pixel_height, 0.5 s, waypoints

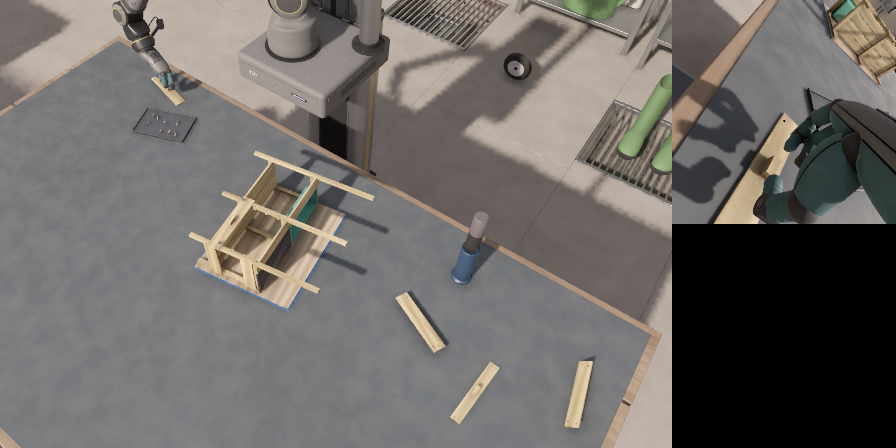R -473 1121 1309, -1 100 1, 62 1 -78, 16, tips 14 19 90, 14 59 91, 6 36 62. Base. Camera 1138, 1 81 59, 100 -1 0

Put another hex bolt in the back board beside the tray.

R164079036500500500500t500500500i500500500m500500500 B500500500
